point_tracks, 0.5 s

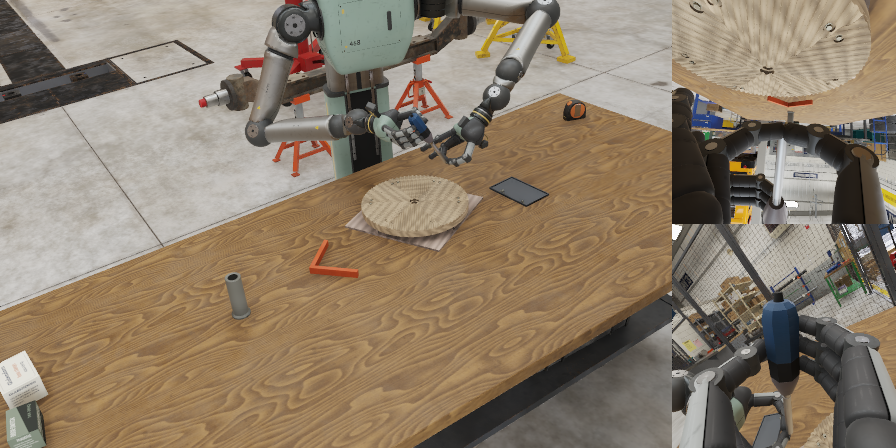R 221 -261 1783, 67 17 -72, -50 82 -27, 25, tips 0 -23 145, 23 20 147, 0 19 146, -23 19 146. L 315 -174 1885, -60 80 5, 50 42 -75, 0, tips 0 8 129, 23 -88 140, 0 -6 131, -23 -88 140. Base. Camera 1801, -11 -84 -53
0: (384.7, 123.4, 1.870)
1: (421.0, 119.9, 1.789)
2: (413.2, 132.9, 1.777)
3: (0.000, -0.023, 0.145)
4: (0.023, 0.020, 0.147)
5: (0.000, 0.019, 0.146)
6: (-0.023, 0.019, 0.146)
10: (471.1, 128.1, 1.879)
11: (447.7, 163.3, 1.878)
12: (443.3, 160.8, 1.893)
13: (0.000, 0.008, 0.129)
14: (0.023, -0.088, 0.140)
15: (0.000, -0.006, 0.131)
16: (-0.023, -0.088, 0.140)
base: (0.000, 0.000, 0.000)

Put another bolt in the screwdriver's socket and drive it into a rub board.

0: (385.4, 124.3, 1.873)
1: (420.4, 123.1, 1.791)
2: (415.2, 131.9, 1.783)
3: (0.000, 0.009, 0.130)
4: (0.023, 0.002, 0.140)
5: (0.000, 0.001, 0.139)
6: (-0.023, 0.000, 0.139)
10: (471.3, 128.3, 1.880)
11: (447.8, 163.3, 1.878)
12: (443.4, 160.9, 1.893)
13: (0.000, 0.004, 0.126)
14: (0.023, -0.087, 0.140)
15: (0.000, -0.002, 0.130)
